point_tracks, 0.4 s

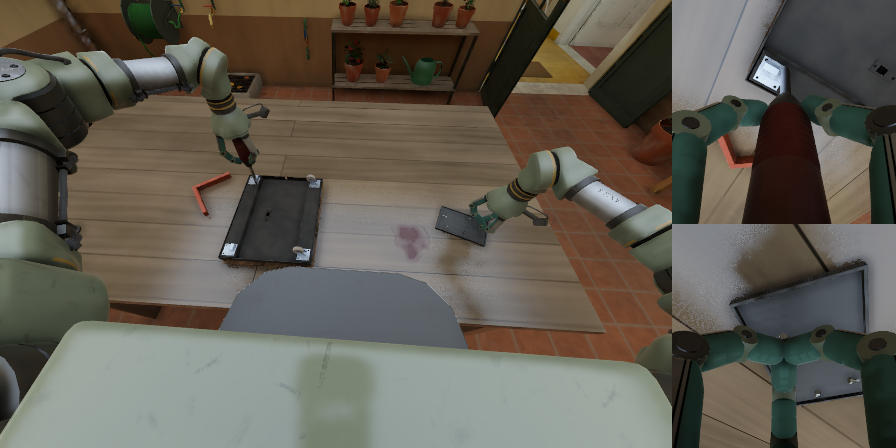R 441 -7 688, -7 47 88, -96 22 -20, 0, tips 0 -8 132, 7 4 132, -6 4 131. L -266 -197 660, 0 53 85, 83 47 -30, 25, tips 0 22 145, 15 -12 144, -19 -8 145. Base. Camera 1365, 0 -53 -85
0: (508.3, 198.5, 0.582)
1: (481.5, 219.9, 0.690)
2: (476.1, 221.3, 0.686)
3: (0.000, -0.008, 0.132)
4: (0.007, 0.004, 0.132)
5: (-0.006, 0.004, 0.131)
10: (228.2, 118.5, 0.558)
11: (250.4, 159.1, 0.653)
12: (239.4, 153.3, 0.667)
13: (0.000, 0.022, 0.145)
14: (0.015, -0.012, 0.144)
15: (-0.019, -0.008, 0.145)
base: (0.000, 0.000, 0.000)

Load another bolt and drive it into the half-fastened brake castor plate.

0: (508.1, 198.4, 0.582)
1: (481.3, 219.8, 0.690)
2: (475.9, 221.2, 0.686)
3: (0.000, -0.006, 0.130)
4: (0.004, 0.002, 0.129)
5: (-0.003, 0.002, 0.129)
10: (224.3, 111.0, 0.542)
11: (245.9, 152.7, 0.640)
12: (238.5, 148.8, 0.648)
13: (0.001, 0.001, 0.134)
14: (-0.008, 0.008, 0.125)
15: (0.009, 0.005, 0.127)
